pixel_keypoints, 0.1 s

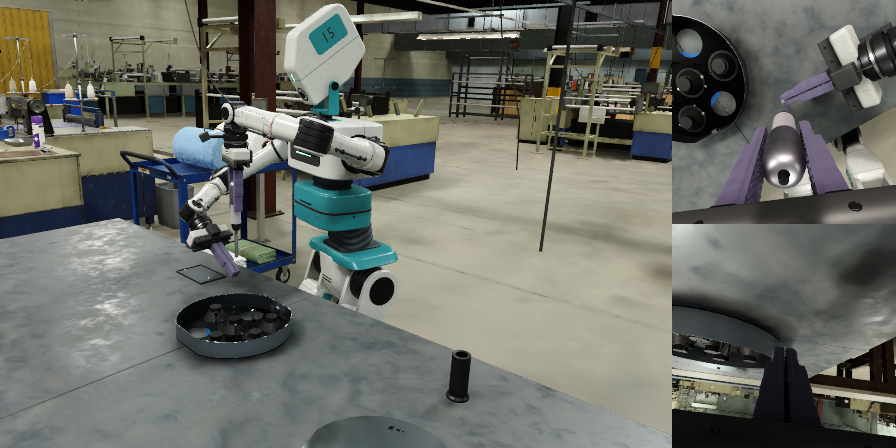R -302 141 1605, 60 70 -40, 68 -18 71, 2. L -285 -53 1545, -4 96 26, -42 -25 87, 36. Base. Camera 1409, 3 -96 -27

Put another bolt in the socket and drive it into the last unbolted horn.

R378526500396570502400568498 L399410501399472491401474511 B500500500
